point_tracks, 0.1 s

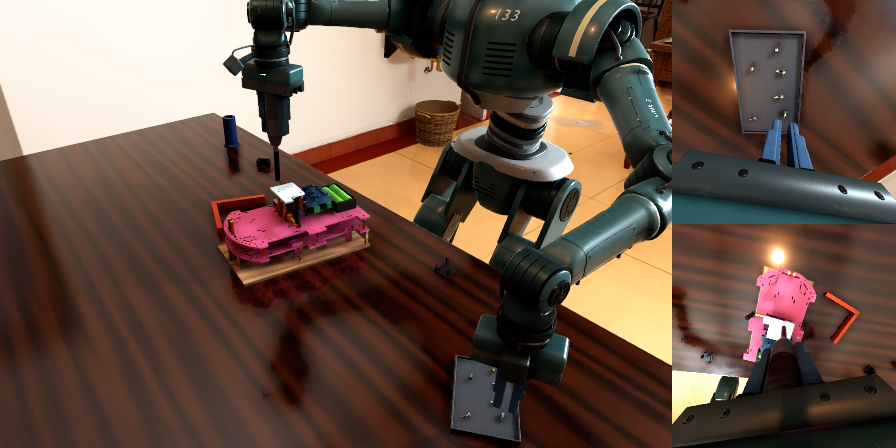R -118 -188 1018, 0 86 51, -85 -27 45, 31. L 237 244 730, 0 86 51, 90 22 -38, 10. Base. Camera 634, 0 -86 -51
0: (270.5, 63.1, 0.957)
1: (285.1, 128.5, 1.007)
2: (263.8, 123.6, 1.030)
10: (521.1, 334.1, 0.668)
11: (516.6, 402.6, 0.724)
12: (494.7, 395.2, 0.736)
base: (0.000, 0.000, 0.000)

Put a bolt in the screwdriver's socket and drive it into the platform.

0: (270.6, 62.6, 0.957)
1: (278.6, 126.5, 1.013)
2: (270.2, 124.6, 1.022)
10: (521.2, 334.0, 0.668)
11: (516.7, 402.6, 0.724)
12: (494.7, 395.1, 0.736)
